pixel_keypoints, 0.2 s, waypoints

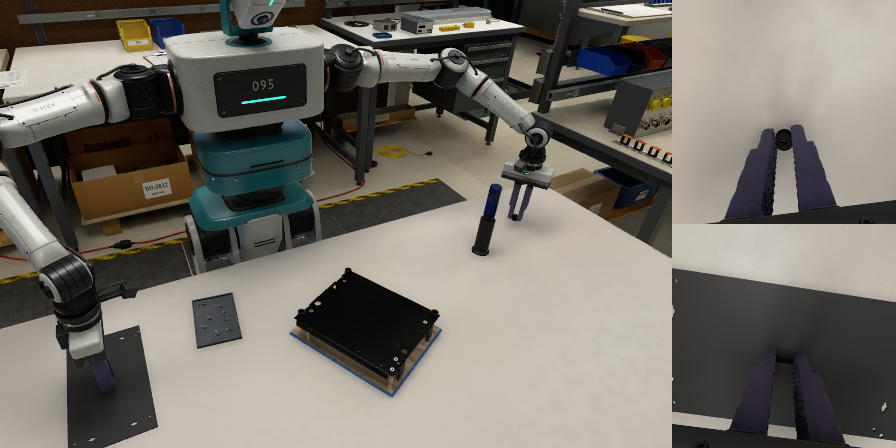R -447 303 898, -3 82 57, 44 52 -73, 17. L 540 -27 1383, -2 82 57, -84 -32 44, 16. Base. Camera 782, 2 -82 -57

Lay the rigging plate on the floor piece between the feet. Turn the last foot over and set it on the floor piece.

R255667500271724493273735507 L682421484668472482675476487 B500500500
